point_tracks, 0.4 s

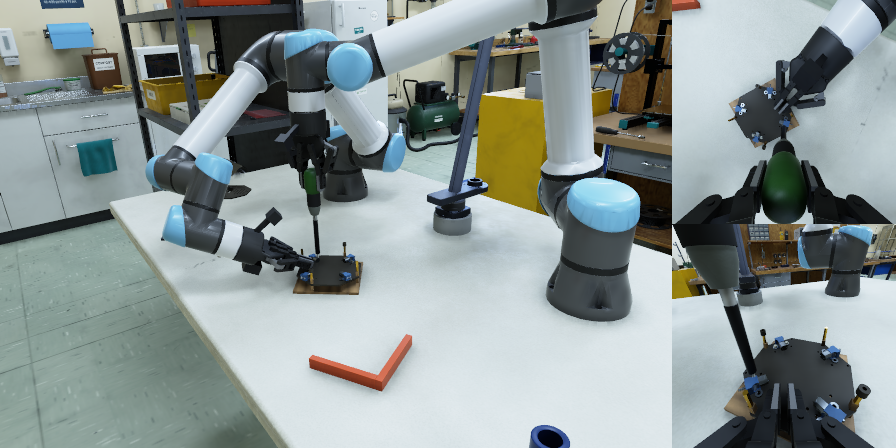R -77 83 1094, 88 29 38, 25 40 -88, 6. L -51 -98 1071, 5 92 39, -82 -19 54, 36. Camera 1295, -5 -92 -38
0: (249.2, 245.5, 1.048)
1: (299.2, 257.5, 1.105)
2: (301.4, 263.1, 1.082)
10: (307.4, 122.6, 1.024)
11: (301.2, 176.0, 1.086)
12: (321.8, 179.5, 1.056)

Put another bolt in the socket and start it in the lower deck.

0: (249.6, 247.0, 1.050)
1: (299.1, 259.1, 1.108)
2: (301.5, 265.2, 1.084)
10: (307.6, 124.0, 1.025)
11: (303.0, 177.6, 1.084)
12: (320.1, 180.6, 1.059)
